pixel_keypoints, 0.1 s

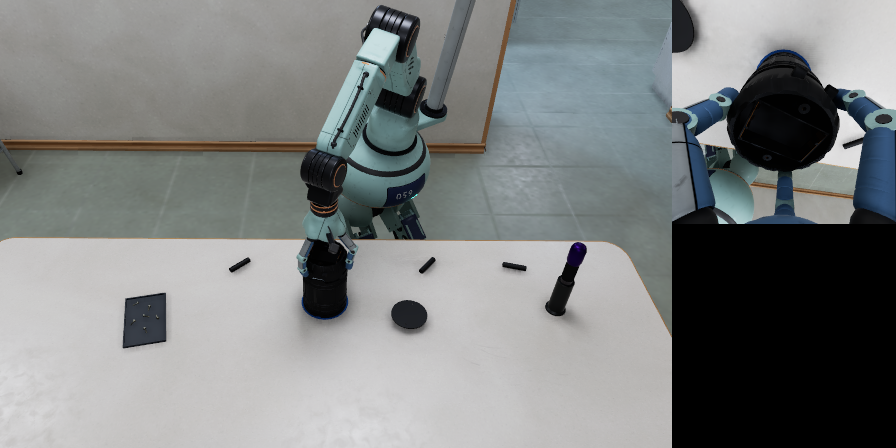R -27 80 1360, -1 75 66, -96 -19 20, 98, tips 0 -58 146, 48 29 147, -48 30 147. Base. Camera 1109, 1 -75 -66

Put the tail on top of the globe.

R487492500509557501466544499t500515499i479488498m521487498 B500500500
